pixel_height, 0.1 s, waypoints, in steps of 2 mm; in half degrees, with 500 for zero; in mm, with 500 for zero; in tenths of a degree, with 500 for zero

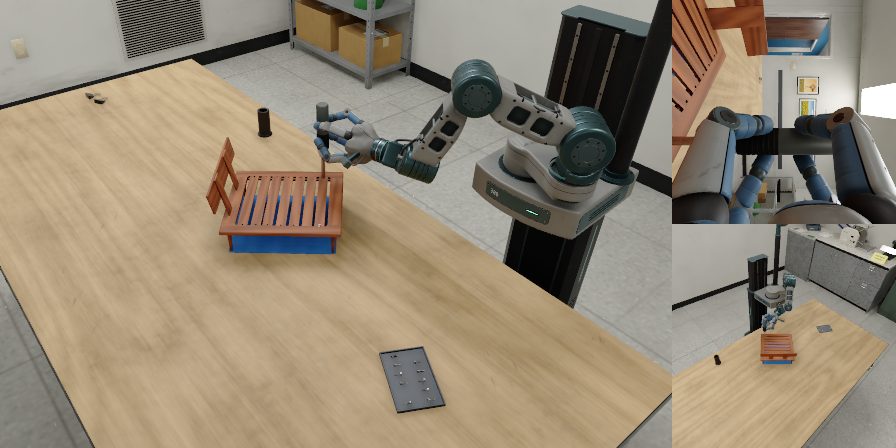R -29 763 1396, -82 0 58, 41 -71 57, 42, tips 0 -30 156, 30 0 157, 0 30 157, -30 0 156. Base. Camera 1746, 0 61 79, 100 0 0

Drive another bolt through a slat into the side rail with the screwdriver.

R324129493499500499486t501520491i459504475m510458472r532506482 B501500500
